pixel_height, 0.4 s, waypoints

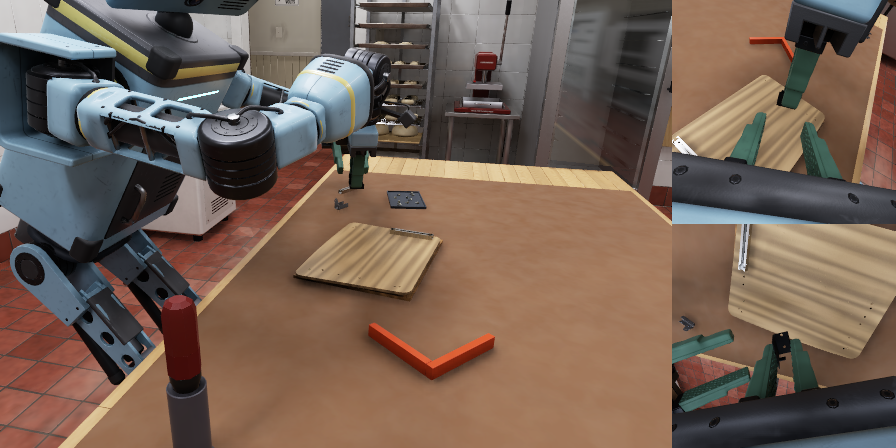R 43 253 948, -4 97 26, 11 26 -96, 17. L 39 246 1009, 12 56 -82, -99 -2 -15, 41. Base. Camera 426, 1 35 94, 100 -2 0

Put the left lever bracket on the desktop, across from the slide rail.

R351187160492515500497 L350162175516483518500 B500500500
